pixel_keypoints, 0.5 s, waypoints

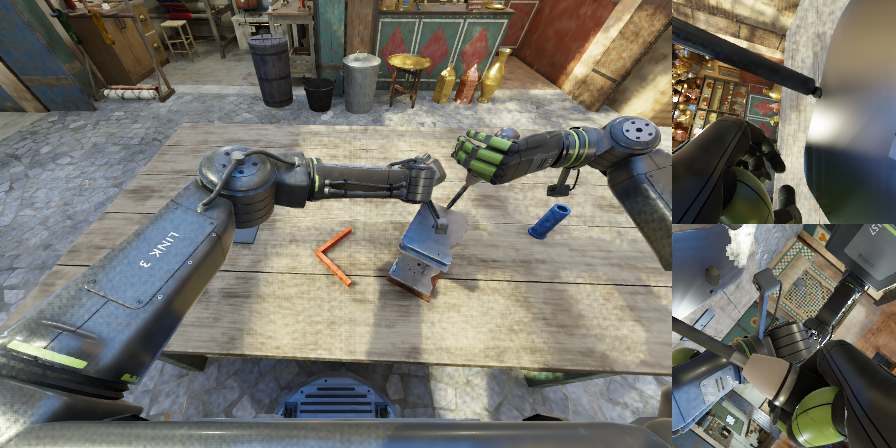R 234 -135 450, -73 -45 52, -66 66 -36, 0, tips 16 42 123, 21 49 125, 4 45 122, -12 47 122, -28 49 109. L 214 -104 640, -13 5 99, -86 49 -14, 5, tips 18 -33 107, 18 -61 108, 7 -44 74, -10 -40 66, -21 -39 59. Base. Head 0 50. Camera 569, 0 -64 -77

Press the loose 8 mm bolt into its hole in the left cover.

R695424498624388498619397498t509524489i497473484m500498499l500500500 L603424500575443501581439499t500499500i500500500m500500500r500500499l500500500 B500500500
